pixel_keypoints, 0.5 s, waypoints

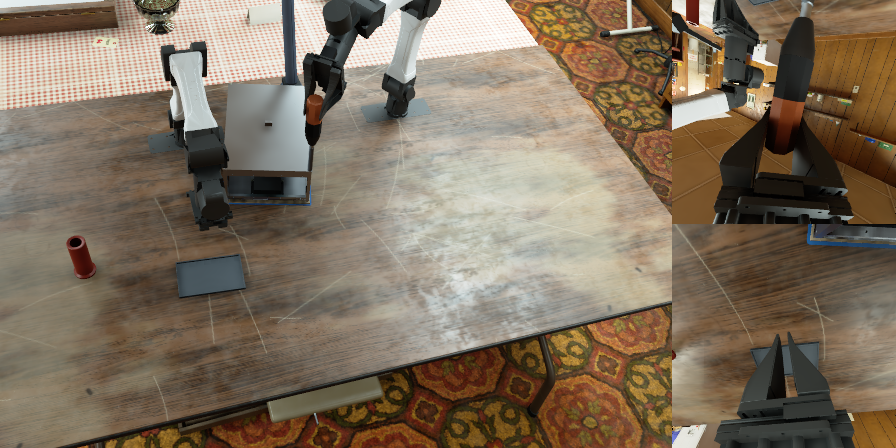R -295 -25 1564, -10 62 78, 95 -17 25, 11. L -48 -242 1481, -38 88 -30, 93 34 -17, 34. Camera 2071, 9 -62 -78

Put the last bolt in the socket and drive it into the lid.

R369431500365485500378481500 L498266501486337501468328500
